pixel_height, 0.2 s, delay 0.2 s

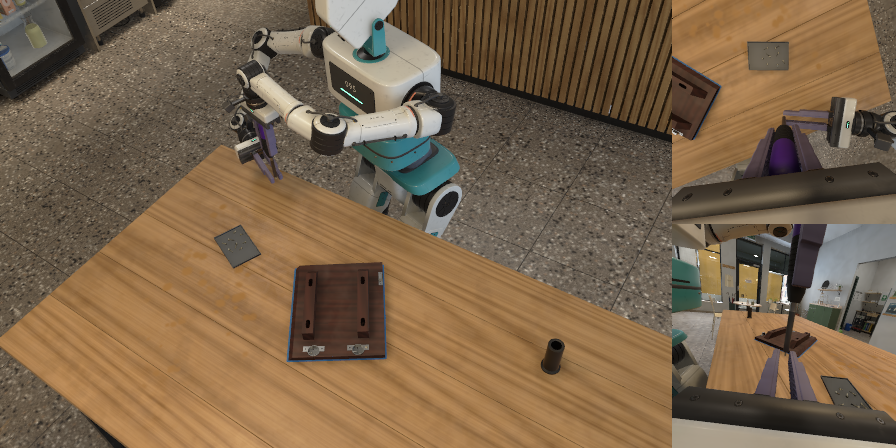R -327 1342 1445, 47 14 -87, -88 0 -48, 17. L -324 1215 1435, 0 100 1, -64 0 77, 31. Base. Camera 1479, -8 74 67, 99 10 0

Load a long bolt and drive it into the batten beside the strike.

R267172138508502494500 L268145286500500500492 B500500500
